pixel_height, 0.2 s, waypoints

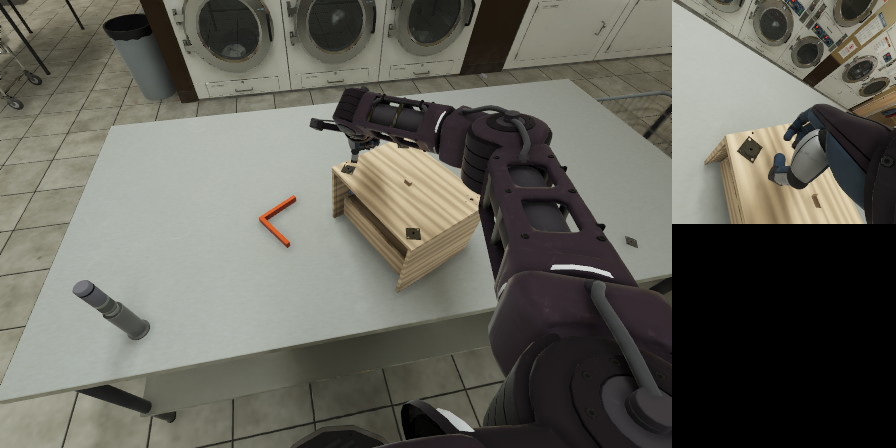R 52 488 596, 1 100 0, 31 -1 95, 12, tips 14 22 90, 14 57 92, 5 37 62, -8 34 55, -18 33 50. Base. Head -26 51. Camera 735, 0 78 62, 100 0 0

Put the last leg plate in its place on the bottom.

R357154247500499500499t501501500i501500499m500500500r500500499l500500500 B498483500 E501500
